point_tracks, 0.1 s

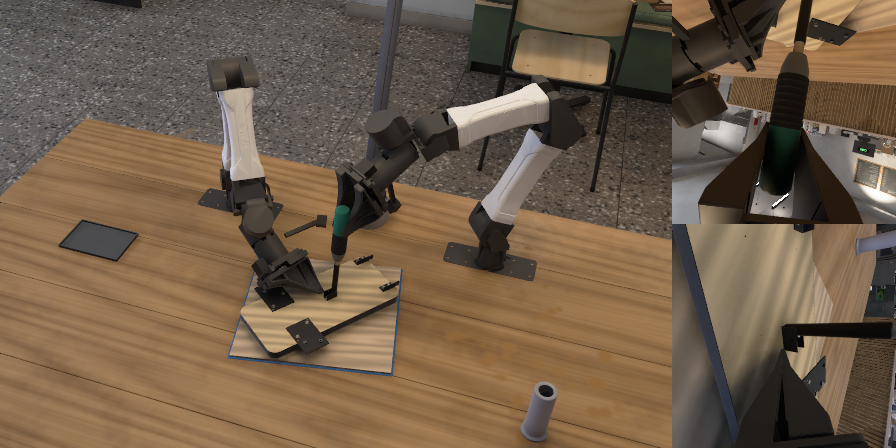R -35 131 1569, 56 82 -9, 40 -36 -84, 0. L 13 7 1464, -73 68 -10, 59 54 -61, 30. Camera 1150, 1 -77 -64
0: (285.2, 238.7, 1.580)
1: (315.9, 288.7, 1.577)
2: (319.6, 285.8, 1.560)
10: (387.0, 184.3, 1.476)
11: (349.4, 233.9, 1.449)
12: (334.0, 219.8, 1.479)

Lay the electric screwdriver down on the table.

0: (285.3, 238.6, 1.580)
1: (315.9, 288.6, 1.577)
2: (319.6, 285.8, 1.560)
10: (382.1, 183.2, 1.470)
11: (343.9, 232.9, 1.450)
12: (331.7, 221.9, 1.474)
